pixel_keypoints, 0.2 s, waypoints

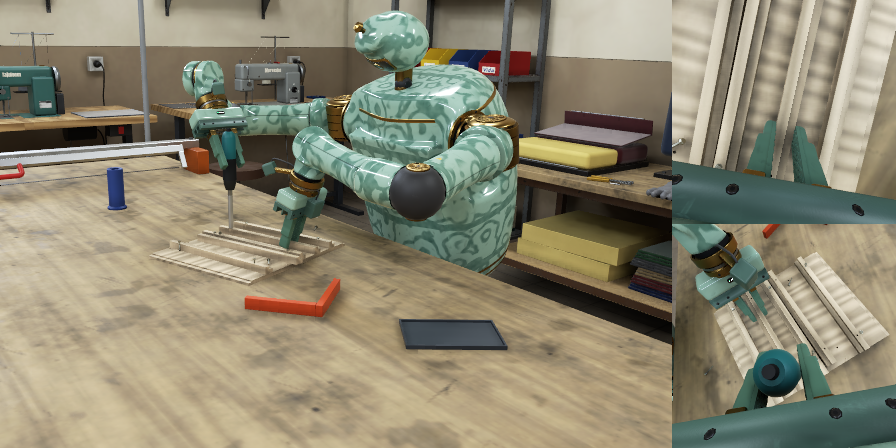R -223 -133 1481, 34 90 -26, -81 14 -57, 29. L -97 34 1446, -28 86 42, 56 -21 80, 19. Base. Camera 439, 2 -96 -26

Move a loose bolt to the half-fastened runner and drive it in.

R378316494400387489391389500 L467449501457523498448528504 B500500500
